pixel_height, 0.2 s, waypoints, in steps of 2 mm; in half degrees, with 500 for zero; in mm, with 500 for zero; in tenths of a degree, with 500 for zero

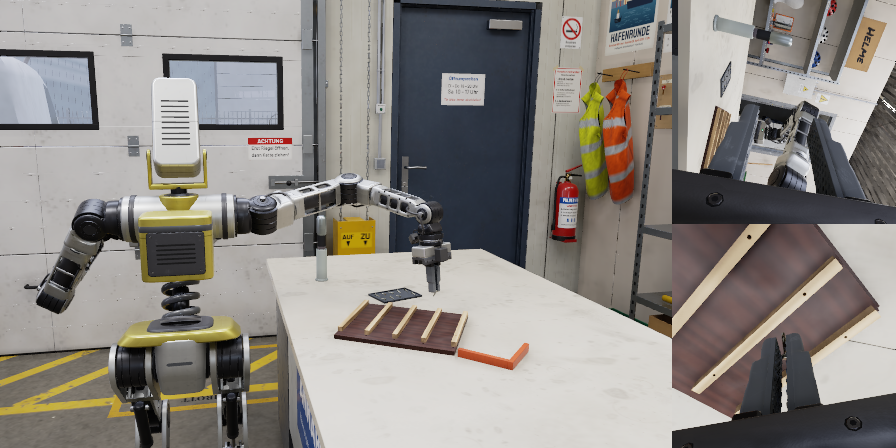R 273 436 1444, 8 99 -9, 78 -1 62, 6. L -565 330 1777, 98 0 20, 0 -100 0, 40. Base. Camera 1301, 0 17 98, 100 0 0

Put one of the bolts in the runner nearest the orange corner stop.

R439292431485498490494 L166227486500500500500
